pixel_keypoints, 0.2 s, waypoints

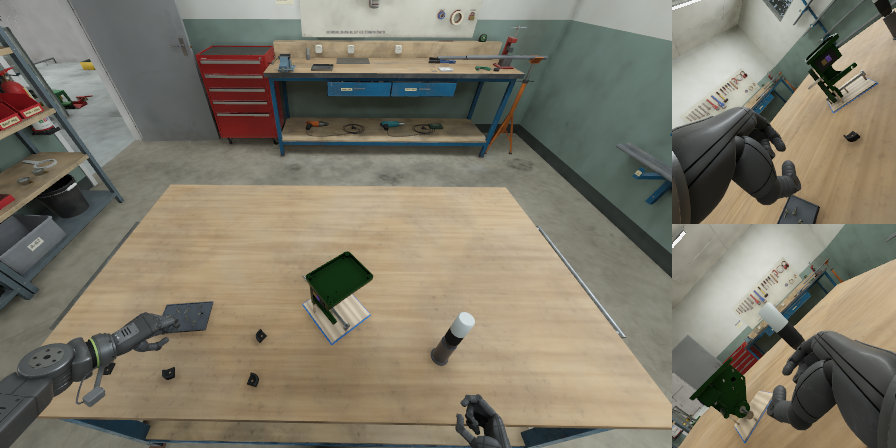R 250 379 542, -81 -37 45, 58 -59 57, 7, tips 14 25 91, 15 54 92, 5 36 62, -8 34 55, -18 32 50. L -391 265 628, 27 43 86, -59 78 -21, 6, tips 15 -26 91, 15 -53 92, 5 -37 63, -8 -34 55, -18 -33 50. Base. Camera 791, 0 -72 -69

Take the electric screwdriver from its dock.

R687831501624756525631742520t500500500i499500500m500500500r500500500l500500500 L288657500332673499341655501t500501500i500500500m500500500r500500500l500500500 B500500500
